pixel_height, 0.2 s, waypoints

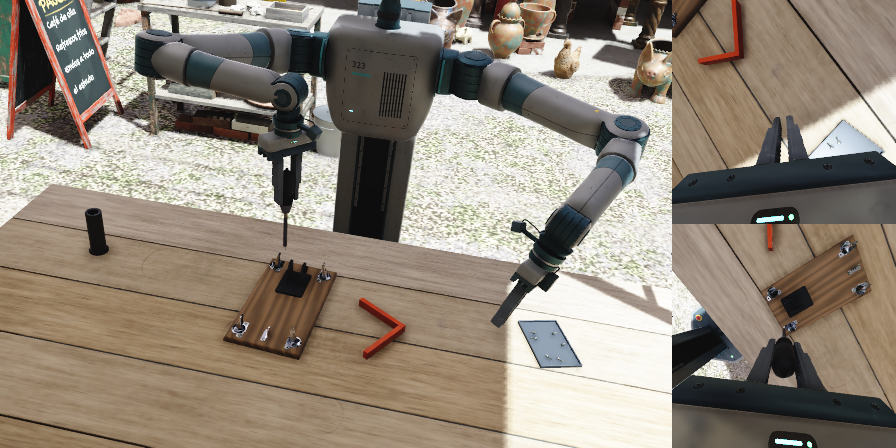R -59 773 1296, 1 100 0, -80 1 -61, 33. L 431 908 1057, -34 94 -4, 59 24 77, 11. Base. Camera 982, 4 54 84, 100 -8 0

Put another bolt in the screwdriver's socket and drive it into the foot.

R284204184500499501490 L531330066491513482500 B500500500
